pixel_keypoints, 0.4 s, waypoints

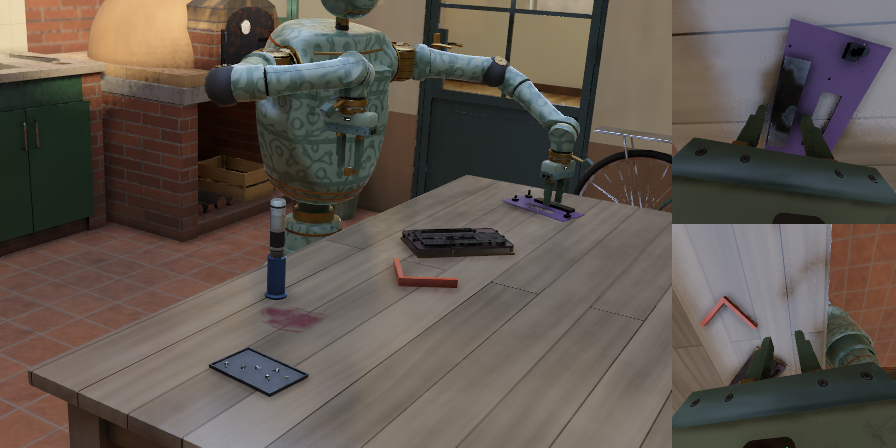R 30 -138 1917, -4 95 30, -89 -17 42, 31. L 652 -73 2515, -8 94 34, -75 17 -64, 48. Base. Camera 692, 5 -95 -30

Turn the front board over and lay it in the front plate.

R515331500 L720407501707467501720462500 B500500499
